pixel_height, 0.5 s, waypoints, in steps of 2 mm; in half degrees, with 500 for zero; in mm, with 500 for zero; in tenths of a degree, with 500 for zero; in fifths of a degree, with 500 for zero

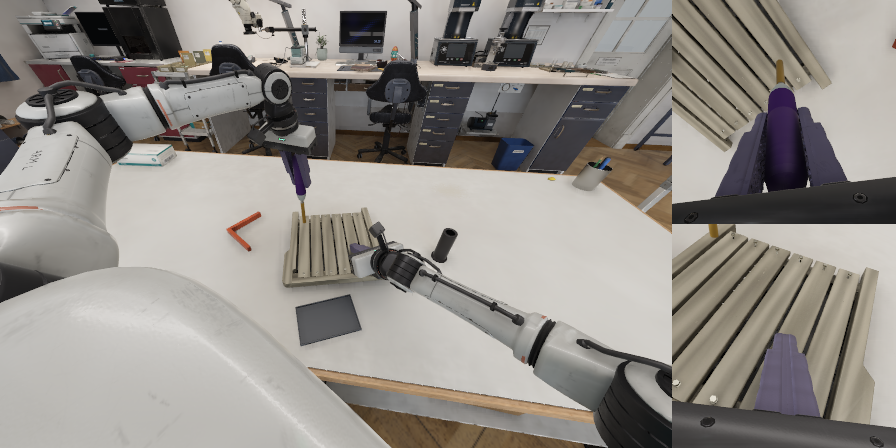R 56 508 453, -31 58 76, 92 0 38, 0. L -101 344 567, 10 97 21, -92 1 39, 30. Base. Head 38 42. Camera 1312, 0 67 74, 100 0 0

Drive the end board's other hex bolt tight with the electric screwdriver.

R354249398499501499501 L301170485503500500490 B500500500 E501500
